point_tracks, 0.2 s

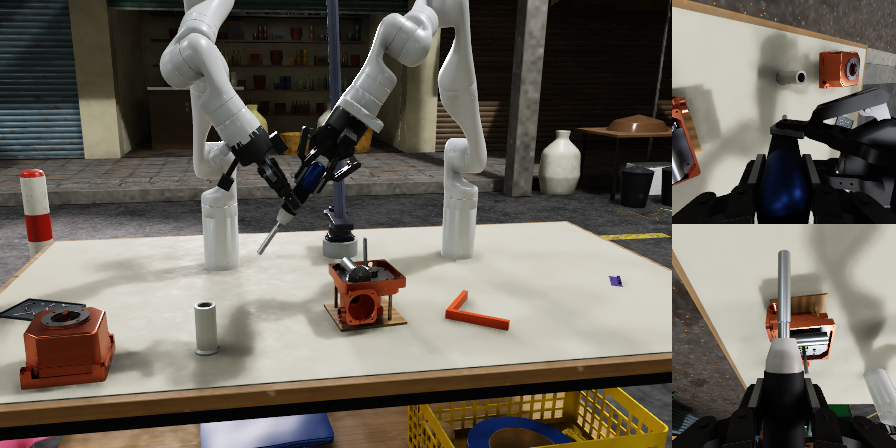R -87 -50 1138, 56 77 30, -15 -26 95, 32. L -48 -89 1134, -56 82 11, -81 -52 -27, 32. Camera 513, 0 -97 -25
0: (252.3, 146.8, 1.102)
1: (291.0, 200.0, 1.113)
2: (288.9, 194.3, 1.163)
10: (345.2, 124.5, 1.120)
11: (298.9, 169.5, 1.127)
12: (321.2, 184.0, 1.141)

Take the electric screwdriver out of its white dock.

0: (252.3, 146.8, 1.102)
1: (291.4, 201.1, 1.105)
2: (288.6, 193.3, 1.171)
10: (345.2, 124.5, 1.120)
11: (305.6, 173.9, 1.131)
12: (314.4, 179.6, 1.137)
